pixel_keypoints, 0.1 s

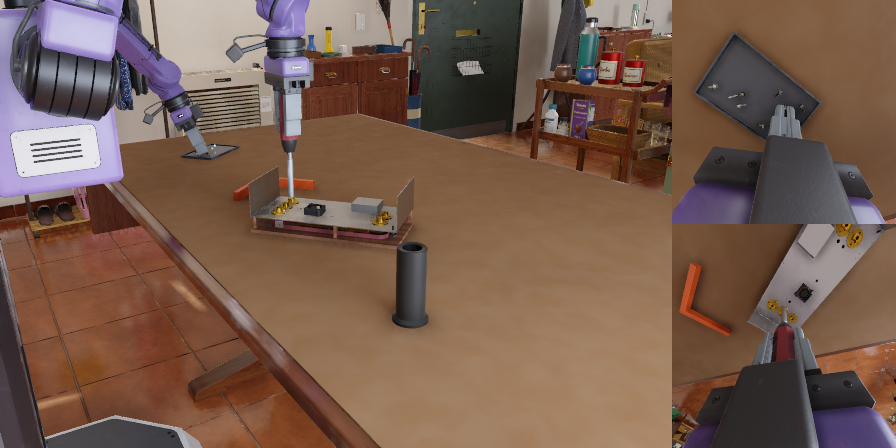R -85 -174 1076, 1 94 35, 44 31 -84, 28. L -365 -204 1634, 39 85 36, 11 34 -93, 2. Base. Camera 1155, -2 -94 -35

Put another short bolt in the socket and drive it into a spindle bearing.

R461231513462332502465335524 L345320497365381499366380495 B500500500
